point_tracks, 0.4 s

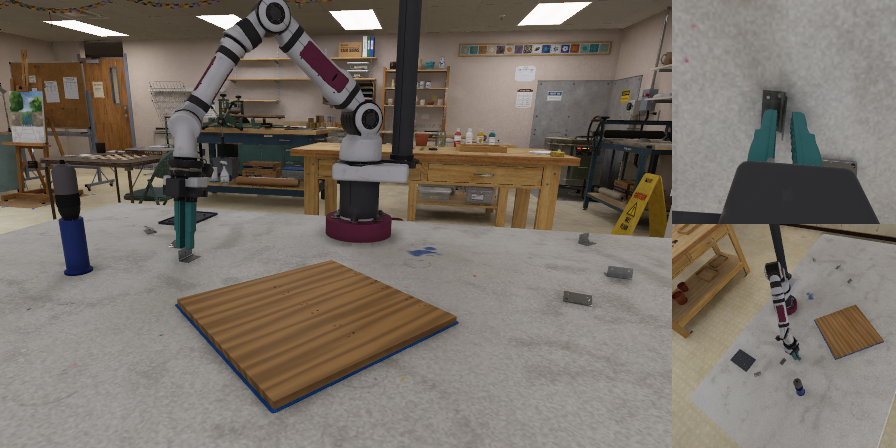R -315 39 853, -6 99 13, -95 -10 30, 12. Camera 295, 2 -97 -26
0: (184.6, 184.2, 0.837)
1: (190.5, 242.5, 0.849)
2: (177.8, 240.9, 0.858)

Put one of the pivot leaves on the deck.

0: (184.7, 189.9, 0.840)
1: (190.6, 248.0, 0.851)
2: (177.9, 246.3, 0.861)
